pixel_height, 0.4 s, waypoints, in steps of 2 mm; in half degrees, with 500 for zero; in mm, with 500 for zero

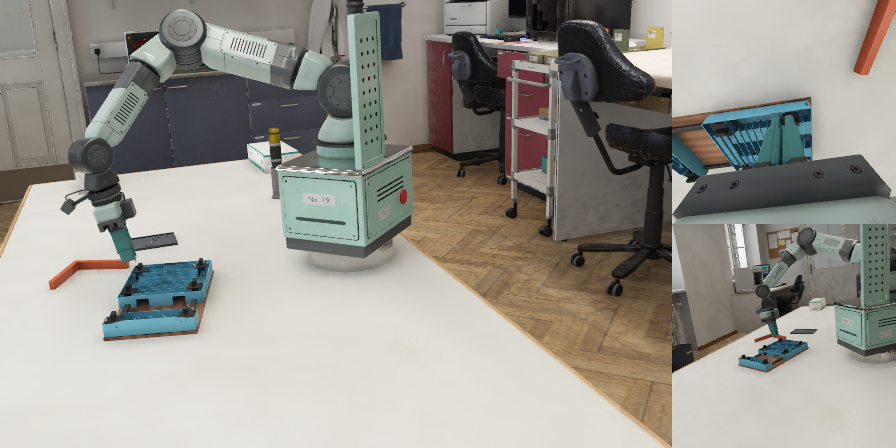R -477 512 1504, 20 98 2, -9 0 100, 6. Camera 1347, -2 30 95, 100 6 0

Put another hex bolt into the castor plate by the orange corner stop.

R125262407500500500494
